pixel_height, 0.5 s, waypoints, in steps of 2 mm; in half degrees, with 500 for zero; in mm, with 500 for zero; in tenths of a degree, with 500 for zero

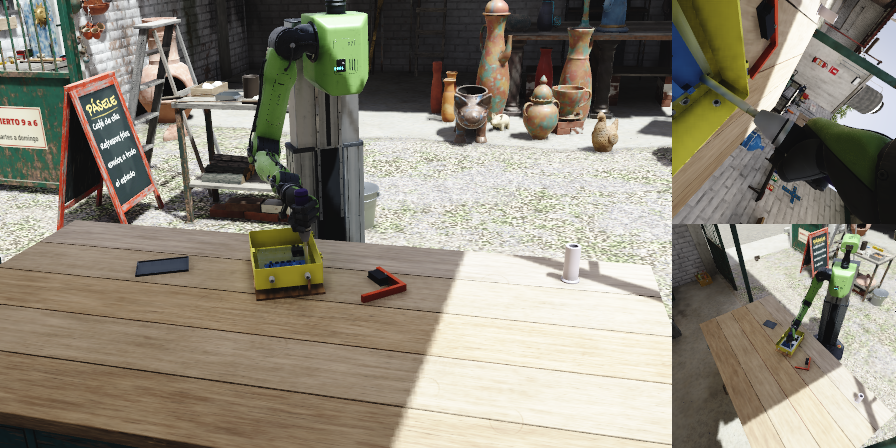R -127 635 1623, -34 9 -94, 94 6 -34, 0, tips 37 65 101, 20 34 72, 5 33 71, -9 29 67. Base. Camera 1590, -1 37 93, 100 3 0

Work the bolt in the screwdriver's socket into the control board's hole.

R292223478499500501500t497507496i502510481m500512486r499513485 B500500500
